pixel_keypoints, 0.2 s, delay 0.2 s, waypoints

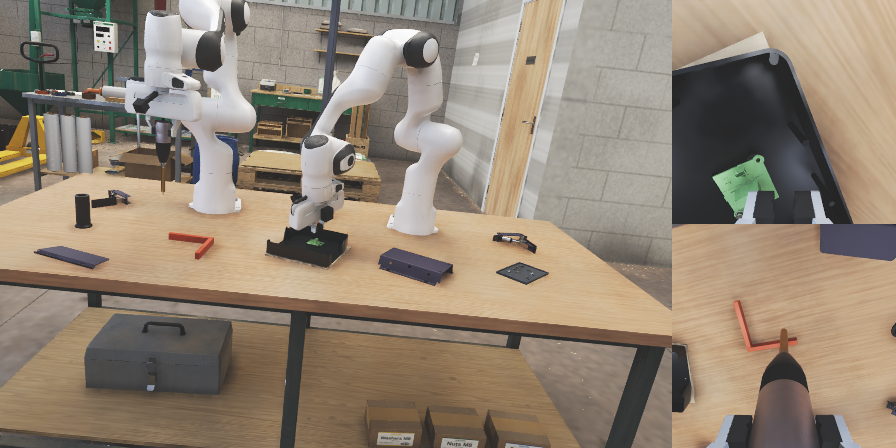R -444 -240 1272, -11 95 29, -97 -17 20, 37. L -57 9 1520, -1 85 53, 69 -38 62, 11. Camera 527, 10 -95 -30

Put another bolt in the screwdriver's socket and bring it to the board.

R327287500335361500320357499 L483451495486505486477507492
